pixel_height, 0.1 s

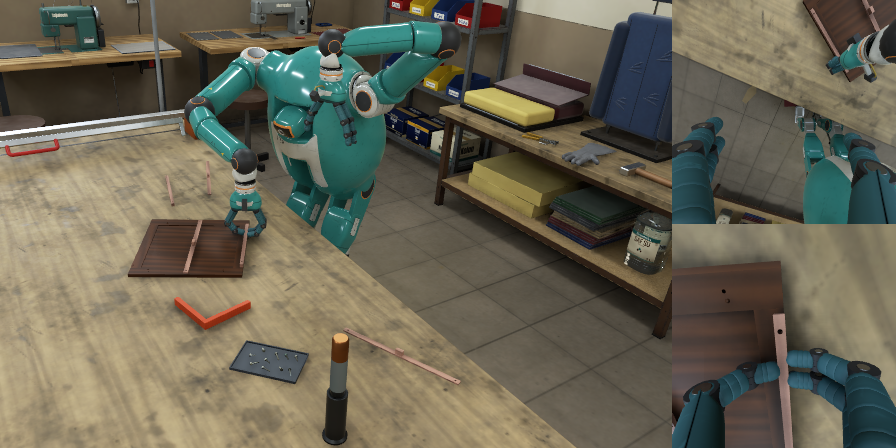R -225 881 1576, 0 100 0, 100 0 5, 5, tips 0 -12 129, 12 10 131, -12 10 130. L 6 550 1569, 0 100 0, -80 0 61, 126, tips 0 75 145, 12 -74 147, -12 -74 147. Base. Camera 890, 2 47 88, 100 -5 0

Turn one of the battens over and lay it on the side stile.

R245234008500500500495t500505497i500496497m500495497 B500500500
